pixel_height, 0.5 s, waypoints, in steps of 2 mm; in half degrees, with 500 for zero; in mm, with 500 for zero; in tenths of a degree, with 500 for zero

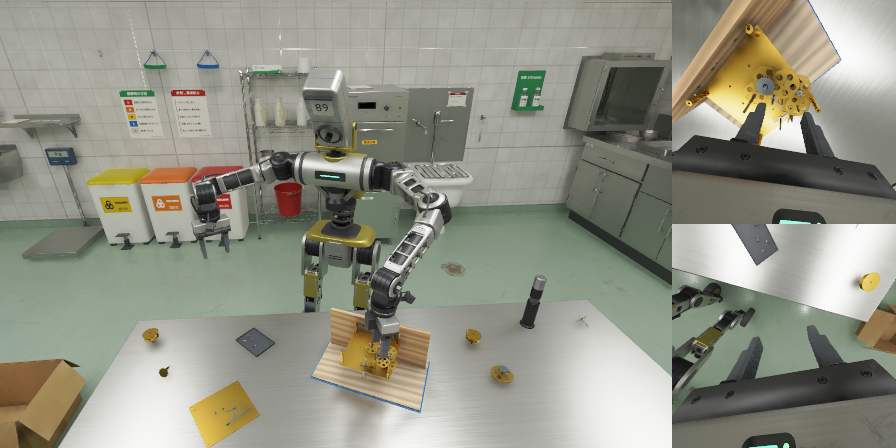R -407 612 1032, 1 100 1, -85 1 -53, 63. L 117 732 726, -2 100 -1, 26 0 -97, 49. Base. Camera 1650, 0 44 90, 100 0 0

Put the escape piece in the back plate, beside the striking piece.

R215251519 L379335478
